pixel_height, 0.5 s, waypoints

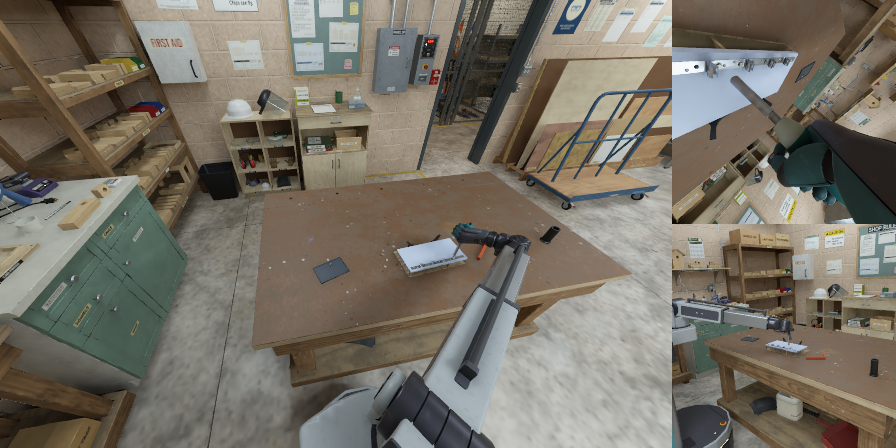R 533 677 733, -16 11 98, -96 22 -18, 0, tips 36 65 102, 19 32 74, 5 28 74, -8 26 68, -20 28 68. Base. Camera 872, 0 67 74, 100 0 0

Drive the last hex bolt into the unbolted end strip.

R455225200500500500500t499502499i501498495m500500500r499500493l502500485
